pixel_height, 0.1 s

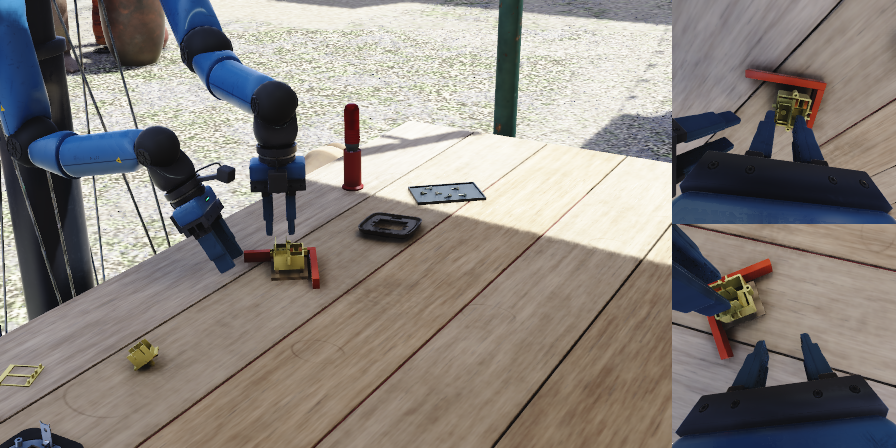R -199 687 1469, 49 86 -12, -14 -5 -99, 46. L -112 655 1526, 0 100 -3, 100 0 5, 27. Base. Camera 740, -1 39 92, 100 2 0

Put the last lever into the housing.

R216264055489480499500 L279225086 B500500500
